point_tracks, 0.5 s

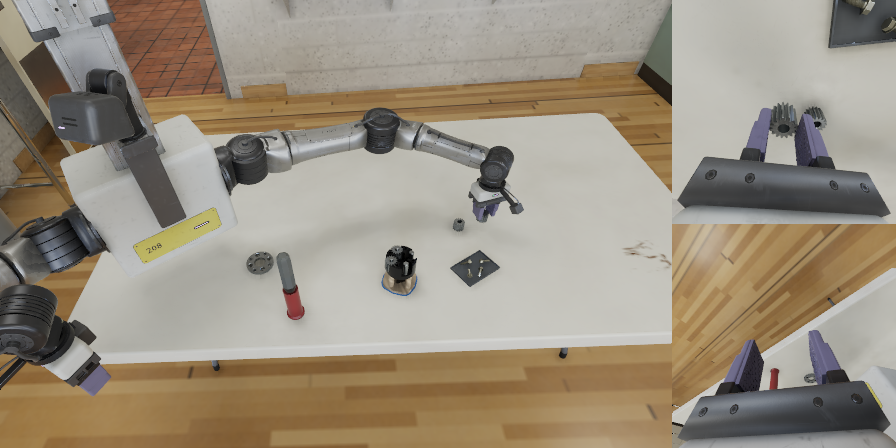R -425 253 690, 6 70 71, -88 -30 37, 56. L 435 -38 1198, 6 69 72, -96 24 -14, 31. Base. Camera 940, -6 -69 -72
0: (43.1, 337.3, 0.604)
1: (98.6, 382.7, 0.676)
2: (69.5, 362.9, 0.704)
10: (491.8, 178.6, 1.112)
11: (475.2, 212.1, 1.195)
12: (491.1, 208.1, 1.202)
base: (0.000, 0.000, 0.000)

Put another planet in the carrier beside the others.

0: (42.8, 337.4, 0.604)
1: (98.3, 382.8, 0.676)
2: (69.2, 363.0, 0.704)
10: (469.5, 180.2, 1.037)
11: (455.1, 215.5, 1.120)
12: (468.3, 212.1, 1.126)
